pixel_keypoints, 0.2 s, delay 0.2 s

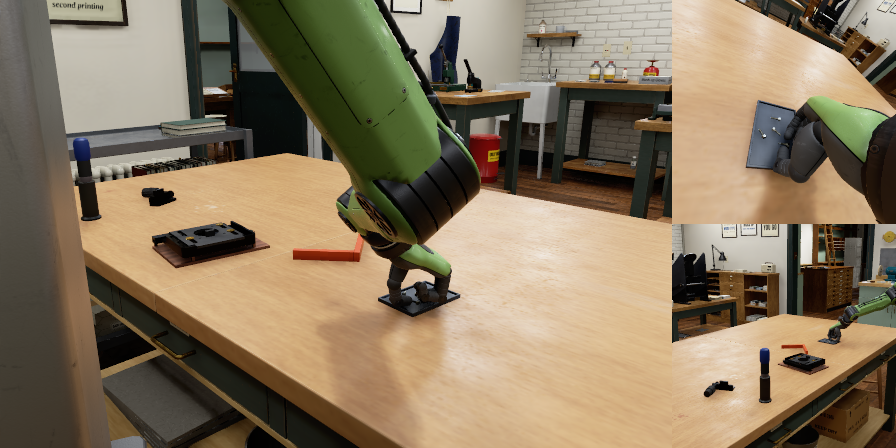R 128 133 907, -4 91 41, 94 -10 32, 5, tips 18 32 106, 18 62 108, 6 43 74, -10 40 66. Base. Camera 389, -1 -96 -29

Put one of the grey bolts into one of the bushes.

R585523501572624500583622499t501505498i501495498m500500496r500500497 B500500500
